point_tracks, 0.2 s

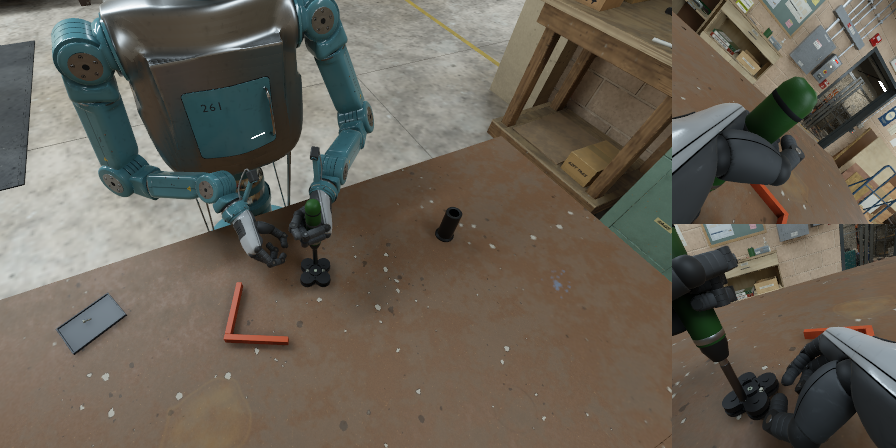R -113 66 824, 80 39 45, -4 79 -61, 5, tips 18 33 106, 18 62 108, 6 43 74. L -99 31 706, -79 49 -38, -61 -69 39, 0, tips 35 -64 103, 20 -38 67, 6 -38 66. Base. Camera 744, 3 -61 -79
0: (238.9, 231.9, 0.770)
1: (287.3, 247.1, 0.831)
2: (285.9, 256.0, 0.816)
3: (0.018, 0.033, 0.106)
4: (0.018, 0.062, 0.108)
5: (0.006, 0.043, 0.074)
10: (333.1, 209.9, 0.751)
11: (282.8, 234.9, 0.710)
12: (288.4, 241.9, 0.702)
13: (0.035, -0.064, 0.103)
14: (0.020, -0.038, 0.067)
15: (0.006, -0.038, 0.066)
base: (0.000, 0.000, 0.000)

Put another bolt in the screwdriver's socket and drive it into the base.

0: (239.3, 232.5, 0.769)
1: (287.6, 247.7, 0.831)
2: (286.3, 256.5, 0.816)
4: (0.018, 0.061, 0.107)
5: (0.006, 0.043, 0.075)
10: (334.0, 216.0, 0.767)
11: (284.7, 240.0, 0.724)
12: (290.2, 247.1, 0.717)
13: (0.034, -0.065, 0.102)
14: (0.021, -0.046, 0.058)
15: (0.005, -0.048, 0.059)
